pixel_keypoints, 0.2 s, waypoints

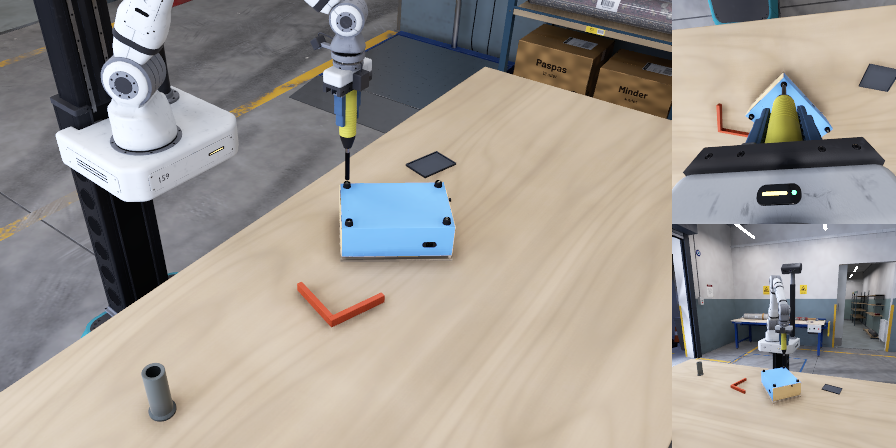R 25 -234 1480, 0 80 60, 62 -47 63, 38. Base. Camera 978, 0 -80 -60

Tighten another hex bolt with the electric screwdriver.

R511265502503348504516335500 B500500500
